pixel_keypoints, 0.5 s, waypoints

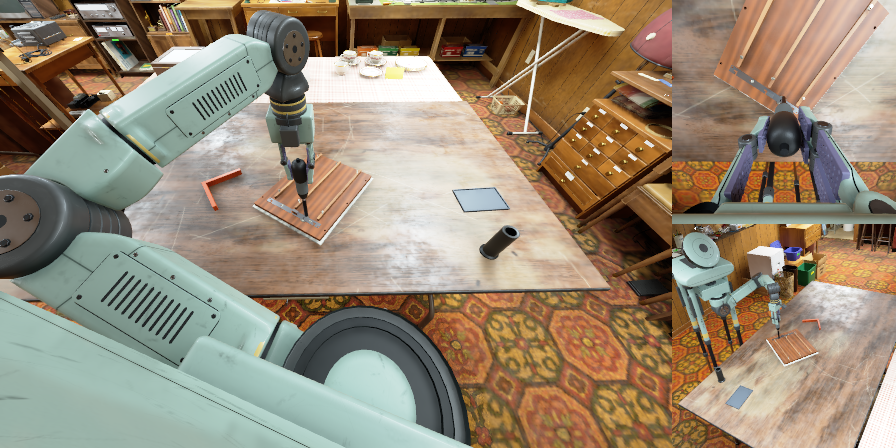R -86 -124 533, 0 59 80, 100 -1 1, 36. Base. Head 19 53. Camera 1300, 0 -60 -80

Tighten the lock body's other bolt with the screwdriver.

R455353508459422508468423507
